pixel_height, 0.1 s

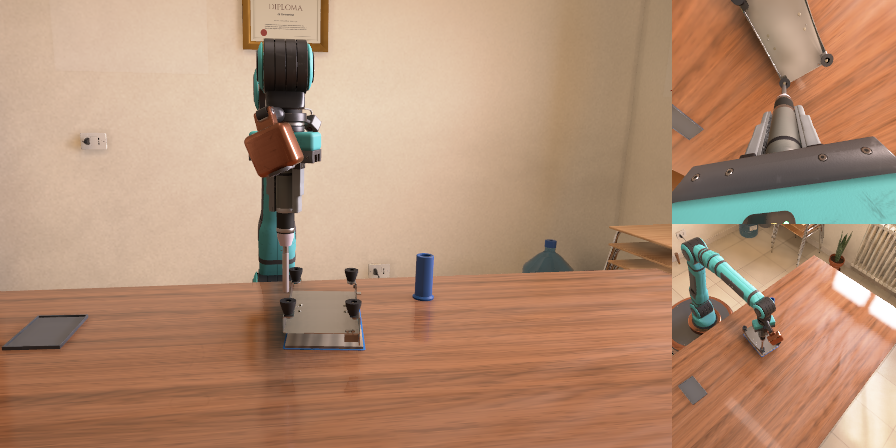R -82 161 916, 0 100 0, 96 0 -27, 30. Base. Camera 418, 0 21 98, 100 -2 0

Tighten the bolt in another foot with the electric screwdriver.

R285207252499500500490 B500500500
